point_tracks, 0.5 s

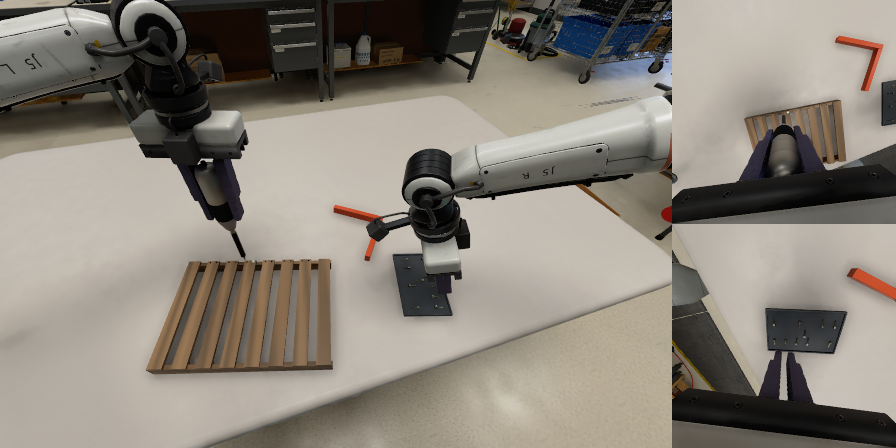R 206 113 520, 34 66 67, 10 -74 67, 10. L -192 -22 467, 0 69 72, 100 2 -2, 36. Base. Head 1 48. Camera 523, 0 -67 -74
0: (437.0, 244.5, 0.439)
1: (443.8, 289.3, 0.510)
2: (441.1, 275.4, 0.530)
10: (197.9, 147.6, 0.380)
11: (239.3, 210.3, 0.466)
12: (207.0, 209.7, 0.467)
base: (0.000, 0.000, 0.000)
head: (0.023, 0.838)

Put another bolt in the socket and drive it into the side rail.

0: (436.8, 254.4, 0.457)
1: (443.4, 296.3, 0.528)
2: (440.7, 282.5, 0.548)
10: (199.5, 150.8, 0.387)
11: (237.2, 211.9, 0.473)
12: (211.0, 211.4, 0.474)
base: (0.000, 0.000, 0.001)
